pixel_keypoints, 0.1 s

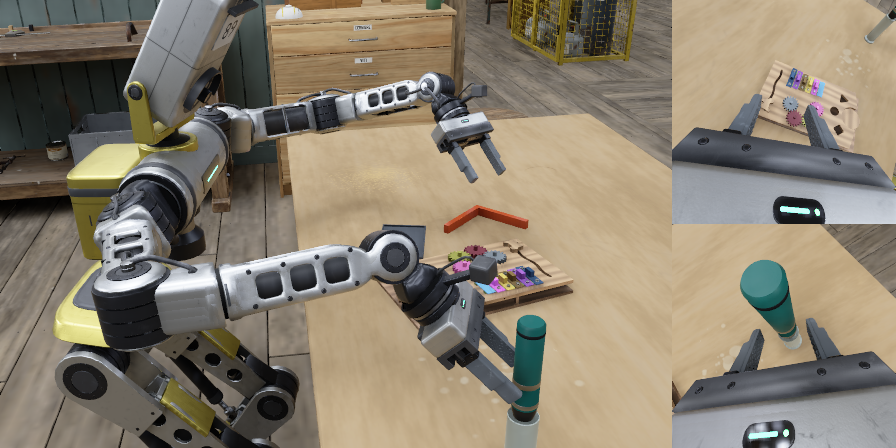R 210 180 842, 72 68 13, -25 43 -87, 60. L 292 -102 1361, 42 85 -33, -86 25 -44, 60. Base. Camera 691, -4 -90 -43

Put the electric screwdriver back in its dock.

R586597495657668496653728496 L619348500632428500663414500 B500500500
